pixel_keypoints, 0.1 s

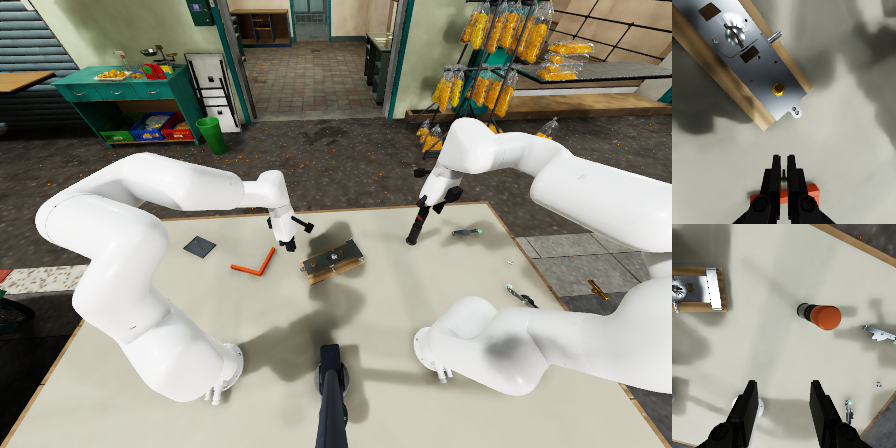R 306 -47 721, 0 65 76, 90 -33 29, 52. L -170 78 838, 12 84 54, -25 55 -80, 6. Camera 805, 0 -65 -76

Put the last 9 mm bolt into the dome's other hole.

R607433500 L466494485466535503469530491
